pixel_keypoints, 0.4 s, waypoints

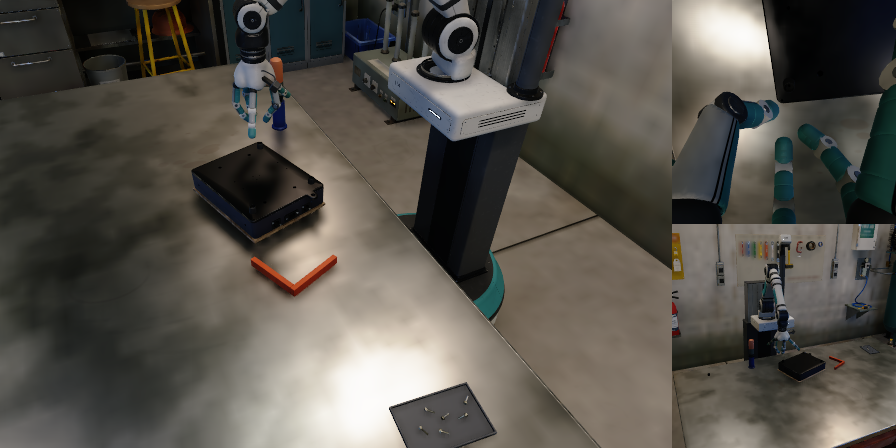R -200 -279 1272, -3 76 65, -95 -22 21, 27, tips 0 -21 147, 112 -36 129, 13 18 147, -13 18 147, -112 -36 130. Base. Camera 773, 2 -76 -65

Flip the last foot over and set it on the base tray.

R414212491428286489409280494t500499500i500500500m500500500r500500500l498499498 B500500500
